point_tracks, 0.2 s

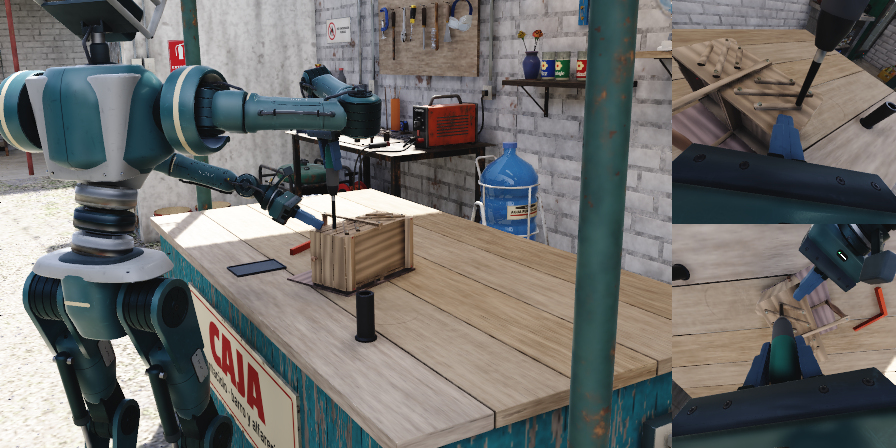R -8 -149 1735, 18 93 32, -56 -17 81, 32. L -46 0 1800, 88 47 -8, -22 25 -94, 0. Base. Camera 599, -3 -97 -24
0: (322.9, 116.1, 1.697)
1: (337.5, 164.4, 1.714)
2: (325.8, 162.3, 1.756)
10: (276.6, 201.3, 1.809)
11: (316.1, 224.1, 1.790)
12: (318.0, 222.1, 1.809)
base: (0.000, 0.000, 0.000)

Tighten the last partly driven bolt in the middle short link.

0: (323.5, 117.1, 1.697)
1: (334.2, 164.8, 1.728)
2: (329.6, 163.9, 1.744)
10: (276.7, 201.5, 1.809)
11: (316.2, 224.4, 1.791)
12: (318.0, 222.5, 1.809)
